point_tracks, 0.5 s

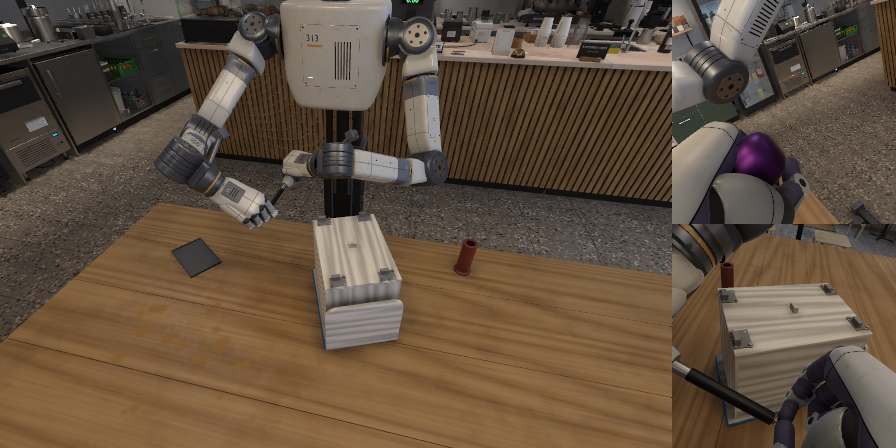R -171 -17 795, 21 47 86, 88 29 -37, 0, tips 18 41 106, 19 53 108, 7 45 63, -10 43 56, -22 41 51. L -100 -130 933, -13 39 91, 83 54 -12, 0, tips 36 -65 102, 20 -36 71, 5 -35 70, -9 -32 63, -22 -31 61. Base. Camera 712, 0 -79 -62
0: (240.6, 188.0, 0.692)
1: (259.9, 214.9, 0.799)
2: (266.6, 217.3, 0.792)
3: (0.018, 0.041, 0.106)
4: (0.019, 0.053, 0.108)
5: (0.007, 0.045, 0.063)
6: (-0.010, 0.043, 0.056)
7: (-0.022, 0.041, 0.051)
10: (300.7, 151.4, 0.824)
11: (302.2, 178.5, 0.932)
12: (296.4, 174.7, 0.934)
13: (0.036, -0.065, 0.102)
14: (0.020, -0.036, 0.071)
15: (0.005, -0.035, 0.070)
16: (-0.009, -0.032, 0.063)
17: (-0.022, -0.031, 0.061)
base: (0.000, 0.000, 0.000)

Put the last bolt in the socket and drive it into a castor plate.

0: (239.7, 186.2, 0.690)
1: (259.1, 213.5, 0.797)
2: (265.9, 215.8, 0.789)
3: (0.019, 0.053, 0.099)
4: (0.022, 0.043, 0.101)
7: (-0.022, 0.041, 0.052)
10: (300.8, 151.0, 0.823)
11: (302.3, 178.3, 0.931)
12: (296.4, 174.5, 0.933)
13: (0.034, -0.071, 0.098)
14: (0.022, -0.042, 0.053)
15: (0.007, -0.045, 0.057)
16: (-0.010, -0.042, 0.055)
17: (-0.023, -0.041, 0.049)
